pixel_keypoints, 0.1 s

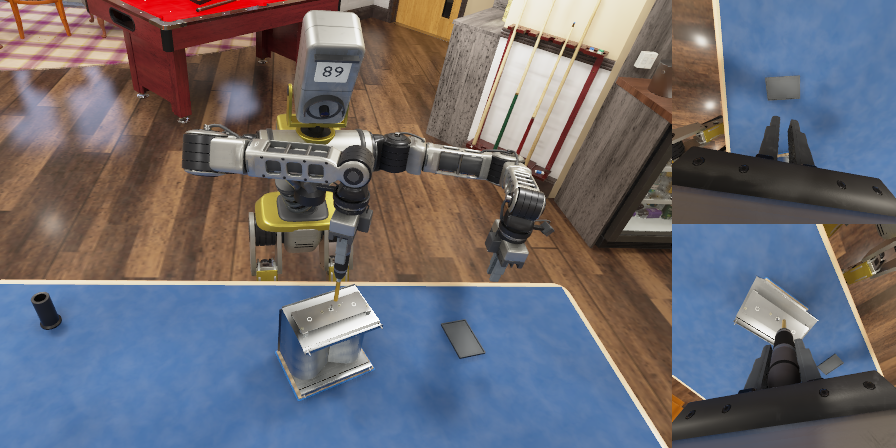R 14 58 945, -10 77 63, 26 -59 76, 30. L 375 117 1086, -11 77 63, -1 64 -77, 13. Base. Camera 1759, 11 -77 -63

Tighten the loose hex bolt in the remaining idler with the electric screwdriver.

R515476502506553506510534498 L673515500 B500500500
